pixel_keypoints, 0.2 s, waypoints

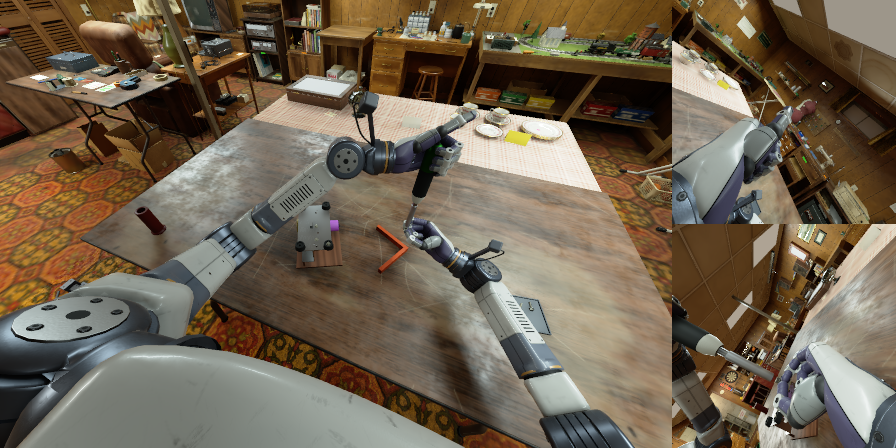R 174 17 614, -98 -13 -15, 0 -76 65, 0, tips 20 40 106, 19 54 107, 6 45 62, -10 43 56, -22 42 51. L 236 -107 406, 80 48 -37, -60 63 -49, 0, tips 65 -95 79, 22 -35 63, 5 -32 65, -11 -31 64, -28 -42 73. Base. Head 22 49. Camera 650, 0 -65 -76

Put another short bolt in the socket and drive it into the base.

R606517500t499510494i503487490m500499501r500500500l501499500 L571371497631412498635403498t499499500i500497496m500496493r499497495l500500499 E499500
